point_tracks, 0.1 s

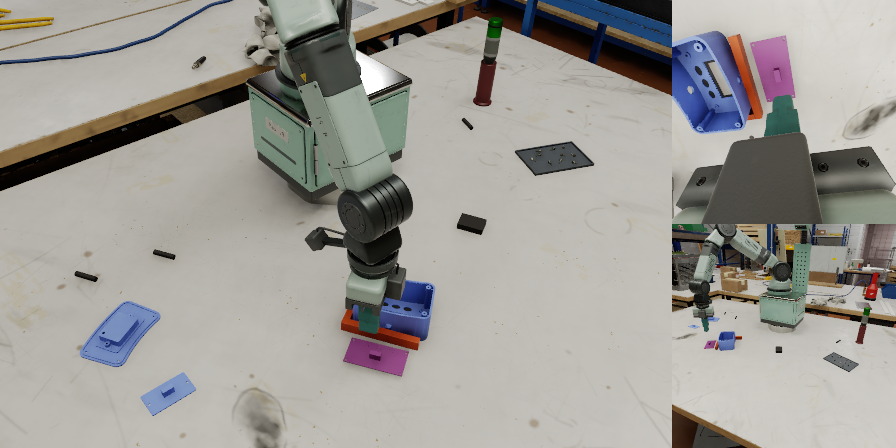R 50 148 938, 0 76 65, -30 62 -72, 0. Camera 816, 0 -76 -65
0: (371.2, 264.2, 0.860)
1: (370.1, 316.9, 0.945)
2: (366.6, 326.7, 0.930)

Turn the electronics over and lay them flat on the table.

0: (389.4, 276.1, 0.871)
1: (388.5, 321.9, 0.964)
2: (381.6, 342.5, 0.933)
